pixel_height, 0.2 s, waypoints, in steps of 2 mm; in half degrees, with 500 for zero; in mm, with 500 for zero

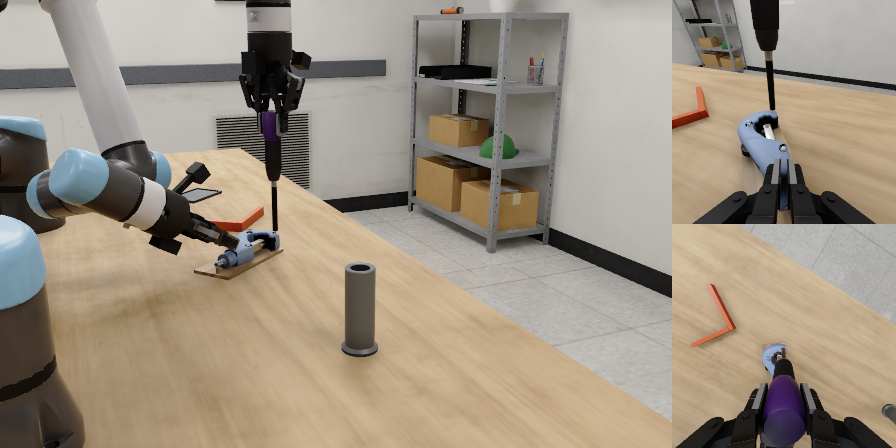R -112 159 1163, 0 100 0, 79 0 -61, 34. L -190 344 1064, 63 53 58, 68 0 -74, 6. Camera 1163, 0 29 96, 100 0 0

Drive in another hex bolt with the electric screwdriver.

R271122500499501500466 L223239408499499500502
